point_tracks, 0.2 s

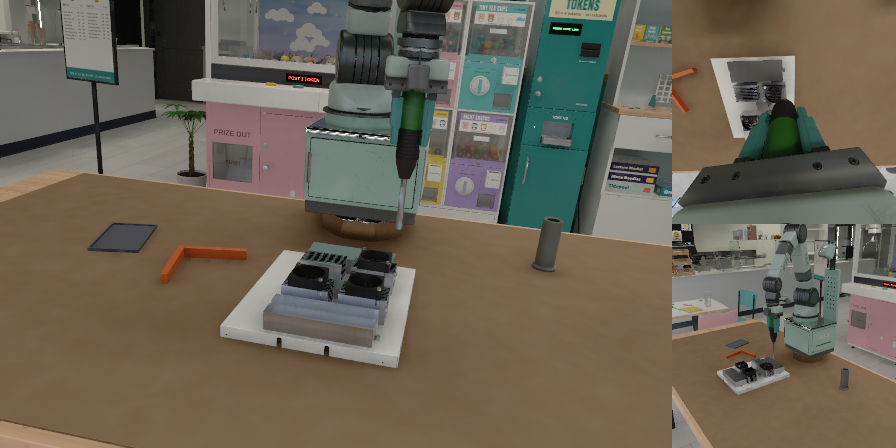R 118 -141 881, -7 94 33, 100 8 -3, 37. Camera 428, 7 -94 -33
0: (416.9, 58.7, 0.841)
1: (390.5, 134.5, 0.882)
2: (425.7, 137.3, 0.880)

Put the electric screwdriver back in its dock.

0: (453.4, 51.8, 0.839)
1: (436.6, 129.1, 0.877)
2: (449.3, 129.8, 0.879)
